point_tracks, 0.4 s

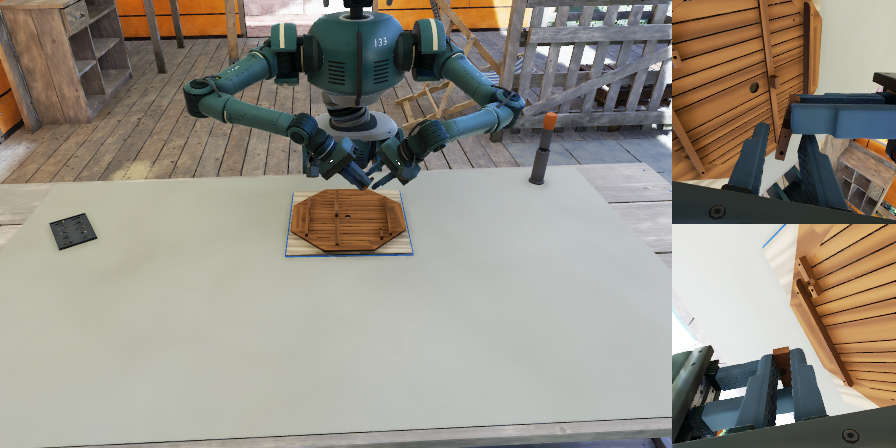R 71 -106 1327, 73 61 32, -64 44 62, 13. L 94 -115 1344, -65 44 62, -66 -73 -16, 26. Base. Camera 793, -1 -83 -55
0: (328.2, 151.6, 1.289)
1: (366.8, 178.7, 1.317)
2: (358.2, 185.0, 1.337)
10: (404.6, 154.7, 1.269)
11: (365.2, 172.1, 1.340)
12: (376.7, 185.4, 1.348)
base: (0.000, 0.000, 0.000)

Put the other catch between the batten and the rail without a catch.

0: (328.2, 151.6, 1.289)
1: (365.1, 179.9, 1.321)
2: (359.8, 183.8, 1.333)
10: (404.7, 154.6, 1.269)
11: (368.5, 175.8, 1.342)
12: (373.5, 181.6, 1.345)
